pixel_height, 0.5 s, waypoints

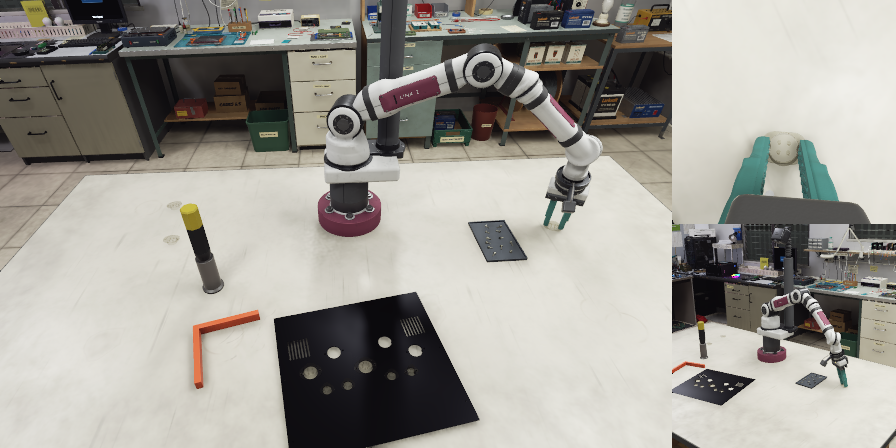R 534 657 814, 13 97 22, 87 -1 -49, 23. Camera 675, -2 62 78, 100 3 0

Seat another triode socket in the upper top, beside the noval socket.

R553214059500514505477
